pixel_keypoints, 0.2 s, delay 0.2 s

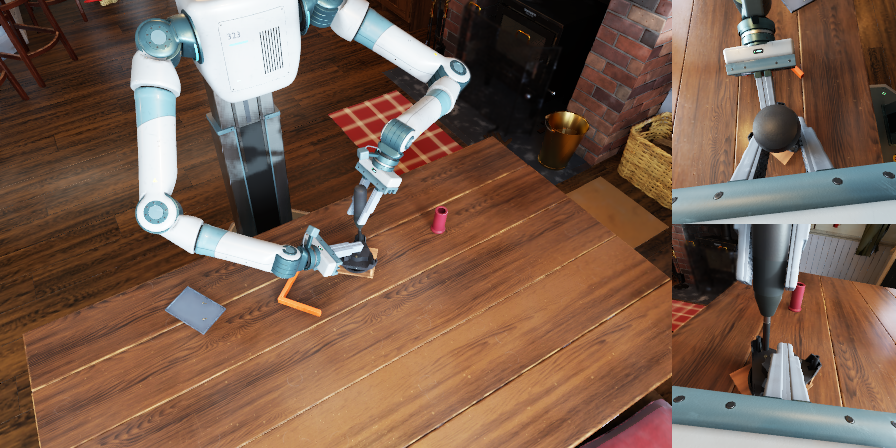R 64 67 1440, 75 -12 65, 57 62 -55, 0. L 60 -24 1390, -38 79 47, -58 -61 55, 37. Base. Camera 1220, -2 -66 -75

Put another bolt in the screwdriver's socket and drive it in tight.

R479542478510529480513536480 L539421482518472476522478490 B500500500
